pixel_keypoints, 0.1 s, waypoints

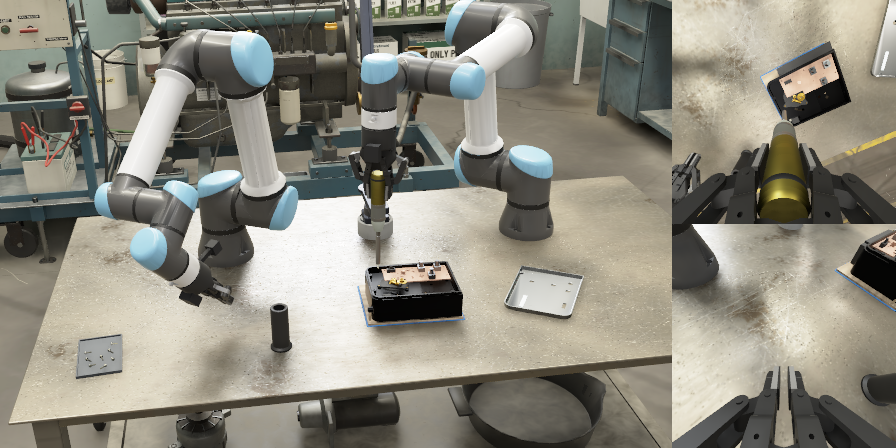R -256 166 1928, 44 43 79, 82 15 -54, 8. L 94 -78 1888, 1 91 42, 94 13 -32, 37. Camera 1045, -3 -90 -43

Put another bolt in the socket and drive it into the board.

R340576487352619485366622488 L566372495576449496556446494
